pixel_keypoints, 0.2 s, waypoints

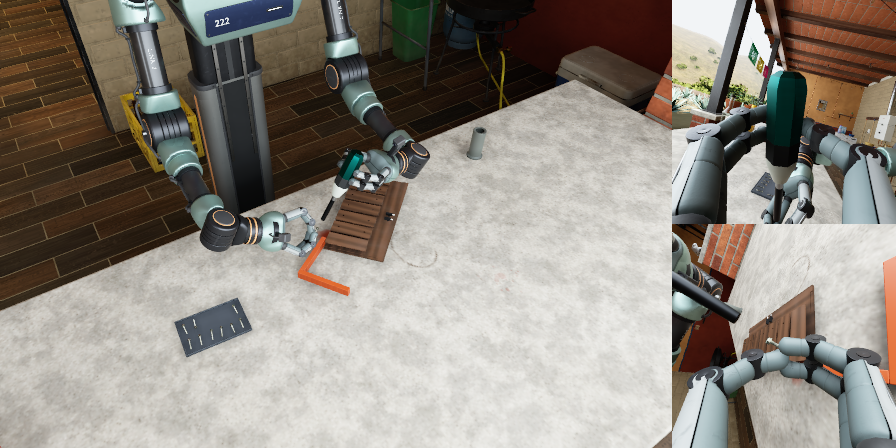R -49 20 1211, 84 3 54, -10 99 9, 0, tips 0 -4 128, 12 4 130, -12 3 130. L 31 -113 1095, -66 19 -73, -62 -69 38, 27, tips 0 23 145, 12 -21 147, -12 -21 146. Base. Camera 964, 0 -71 -70

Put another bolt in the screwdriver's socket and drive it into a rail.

R437523487478503500478520502t500503499i500497499m500497499 L542417508504419506514433512t500472487i500521492m500521492 B500500500
